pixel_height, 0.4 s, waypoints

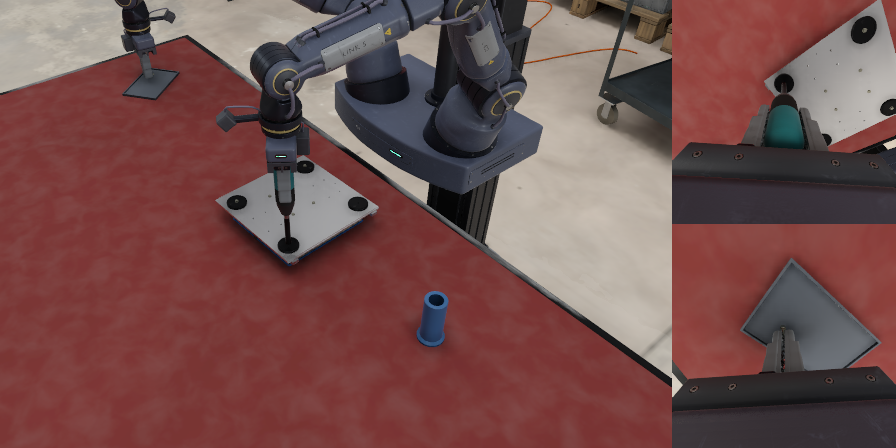R -510 853 1563, 0 100 0, 49 0 -87, 2. L -85 689 861, 0 100 0, -4 0 100, 35. Base. Camera 872, 0 67 74, 100 0 0

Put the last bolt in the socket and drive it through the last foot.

R147066042494508490498 L284188179500500500466 B500500500
